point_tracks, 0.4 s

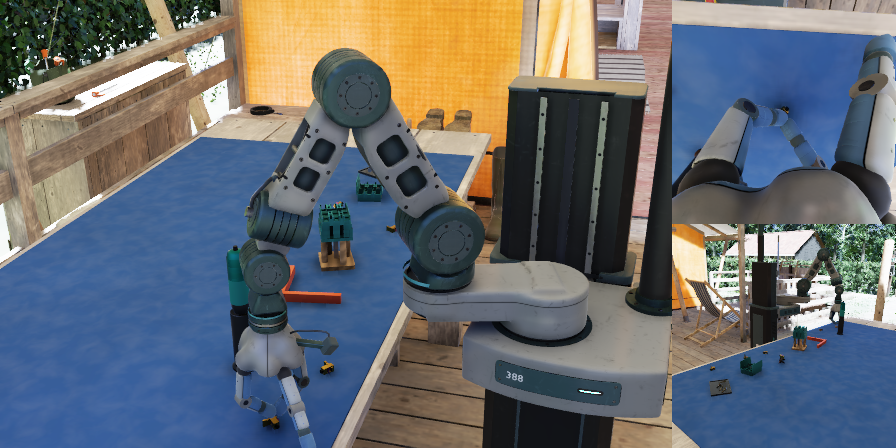R -99 299 1304, 3 92 40, -87 22 -45, 0, tips 0 -7 151, 118 0 143, 0 7 149, -118 0 144. Base. Camera 823, -3 -92 -40
0: (269.0, 345.4, 1.256)
1: (279.0, 407.3, 1.308)
2: (267.8, 411.4, 1.299)
3: (0.000, -0.007, 0.151)
4: (0.118, 0.000, 0.143)
5: (0.000, 0.007, 0.149)
6: (-0.118, 0.000, 0.144)
base: (0.000, 0.000, 0.000)

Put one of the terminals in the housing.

0: (269.5, 351.3, 1.260)
1: (285.2, 410.8, 1.317)
2: (262.6, 418.9, 1.299)
3: (0.000, -0.020, 0.158)
4: (0.124, 0.000, 0.138)
5: (0.000, 0.020, 0.158)
6: (-0.124, 0.000, 0.138)
